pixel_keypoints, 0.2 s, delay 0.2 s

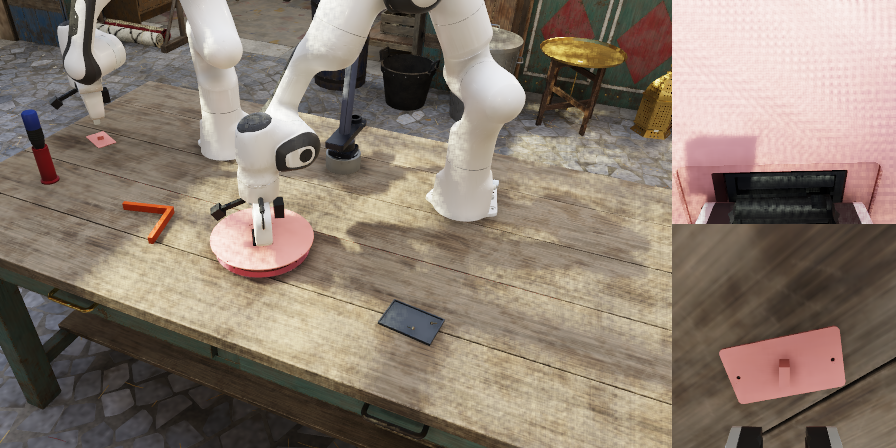R -721 -319 1712, -2 80 59, -48 -53 70, 22. L -170 16 1315, -3 78 62, -18 -62 77, 48. Camera 1603, 2 -81 -59

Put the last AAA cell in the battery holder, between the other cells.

R251283500 L423445503425498500427522503
